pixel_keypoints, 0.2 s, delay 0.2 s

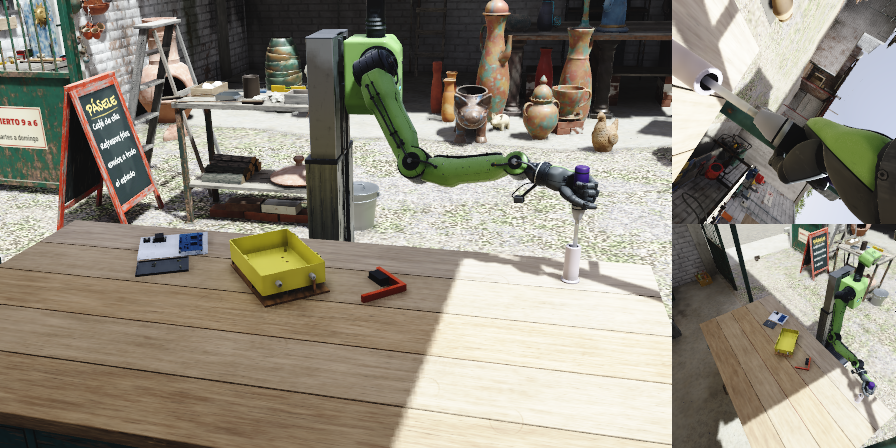R 635 -55 1694, 29 45 -84, 95 -3 31, 0, tips 36 63 103, 20 35 71, 6 34 71, -9 30 66. Base. Camera 1590, -3 -93 -37

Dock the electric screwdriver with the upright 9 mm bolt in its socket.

R724461510750492512757492512t498503499i501510488m500510484r499513487 B500500500
